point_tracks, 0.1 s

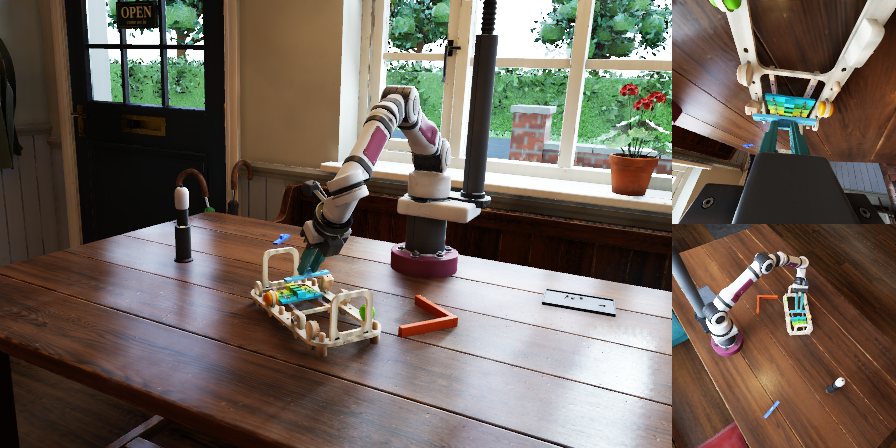R -54 86 1161, -30 60 74, -87 15 -48, 16. Camera 471, 3 -97 -24
0: (325.2, 230.8, 1.072)
1: (315.6, 264.8, 1.169)
2: (299.2, 268.2, 1.152)

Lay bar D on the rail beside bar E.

0: (327.9, 246.3, 1.072)
1: (312.5, 278.8, 1.166)
2: (300.6, 280.9, 1.153)
